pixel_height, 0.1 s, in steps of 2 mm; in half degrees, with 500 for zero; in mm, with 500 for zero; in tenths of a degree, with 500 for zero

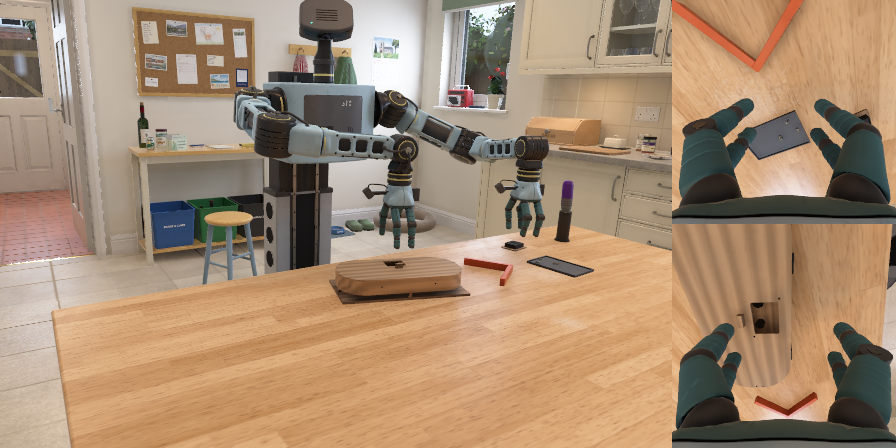R 160 352 1266, 0 100 0, -21 0 98, 104, tips 18 -60 131, 19 60 131, -19 60 131, -19 -59 131. L 524 357 1400, 0 100 0, -16 0 99, 63, tips 18 40 132, 19 -39 131, -19 -40 132, -19 40 131. Base. Camera 1228, 1 25 97, 100 -2 0

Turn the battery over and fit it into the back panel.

R395235438500500500499t500500500i500500500m500500500r500500500 L525224432500506500495t500497500i500504500m500505500r500495500 B500500500
